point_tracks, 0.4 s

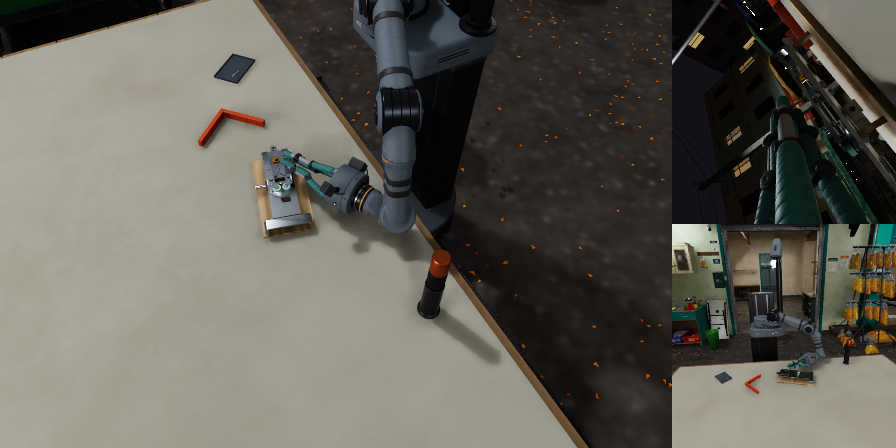R -113 -158 1286, -83 -46 31, -1 57 82, 9. Base. Camera 1025, -2 -59 -81
0: (329.0, 179.0, 1.248)
1: (287.1, 152.8, 1.274)
2: (287.9, 160.9, 1.298)
base: (0.000, 0.000, 0.000)

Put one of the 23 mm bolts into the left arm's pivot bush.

0: (329.1, 181.0, 1.254)
1: (287.5, 156.1, 1.284)
2: (288.0, 161.8, 1.300)
